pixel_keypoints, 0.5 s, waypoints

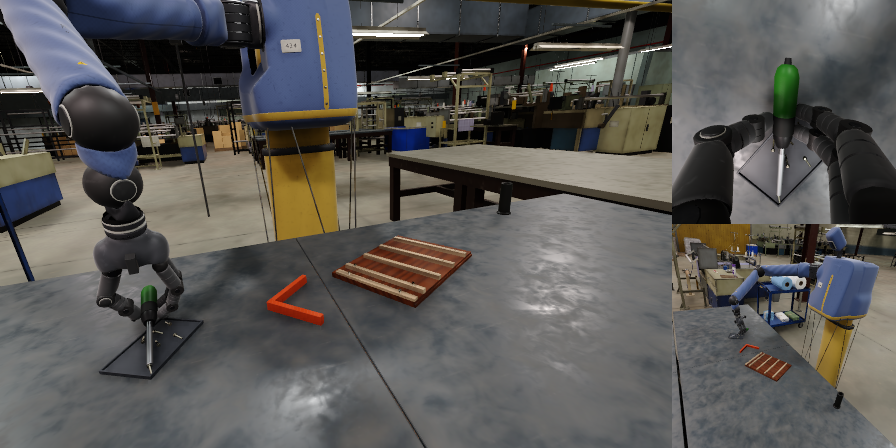R -366 163 622, -9 86 50, 89 -16 44, 23, tips 0 -23 176, 15 22 178, -15 22 177. Base. Camera 374, -6 -95 -31

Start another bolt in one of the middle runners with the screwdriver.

R295550494300627497316621489t500523491i500478491m500480492
